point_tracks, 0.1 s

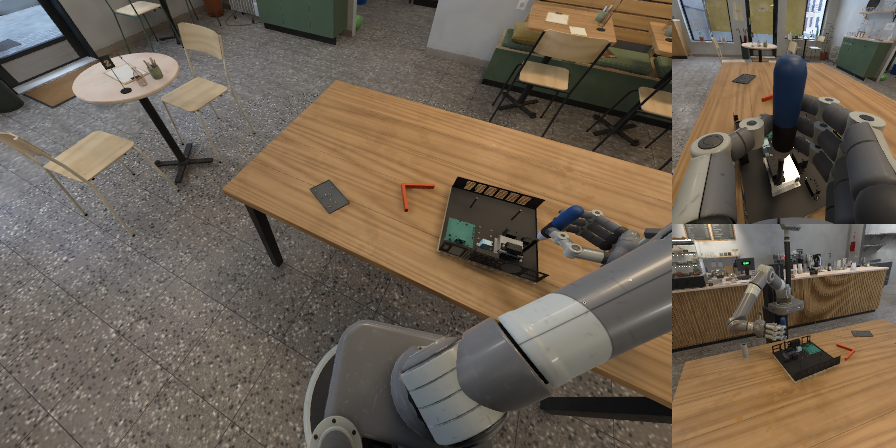R 604 11 696, -70 -47 54, 70 -60 38, 25, tips 0 -24 176, 30 24 177, 0 25 177, -30 24 178. Base. Head 12 56. Camera 787, 0 -56 -83
0: (615.9, 250.6, 0.632)
1: (555.6, 232.2, 0.688)
2: (561.9, 222.0, 0.705)
3: (0.000, -0.024, 0.176)
4: (0.030, 0.024, 0.177)
5: (0.000, 0.025, 0.177)
6: (-0.030, 0.024, 0.178)
base: (0.000, 0.000, 0.000)
head: (0.209, 0.977)

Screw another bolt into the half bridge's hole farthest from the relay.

0: (615.2, 251.0, 0.633)
1: (556.1, 230.9, 0.692)
2: (560.3, 224.1, 0.704)
3: (0.000, -0.001, 0.166)
4: (0.030, 0.013, 0.173)
5: (0.000, 0.012, 0.174)
6: (-0.030, 0.010, 0.173)
